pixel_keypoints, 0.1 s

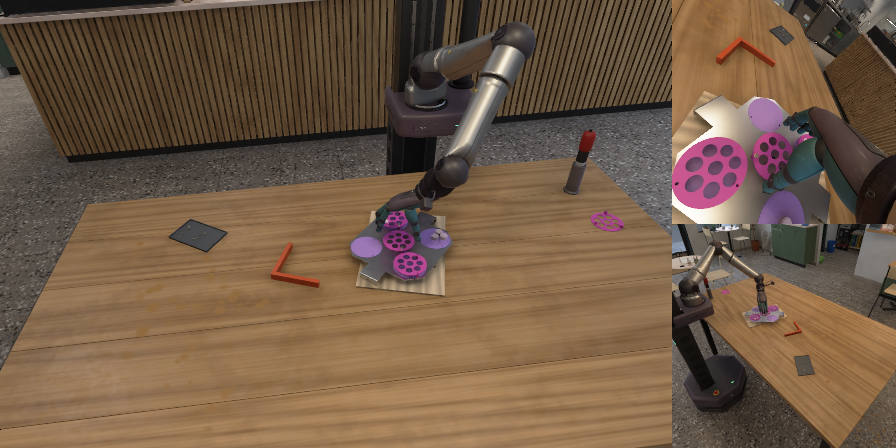R 168 21 1252, 2 80 61, -90 -25 36, 94, tips 15 -7 124, 21 102 126, 4 101 126, -12 102 122, -28 100 104. Base. Camera 877, -4 -78 -62

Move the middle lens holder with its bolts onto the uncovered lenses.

R564459504582522503541505505t500500500i500500500m500500500r500500500l499501500 B500500500
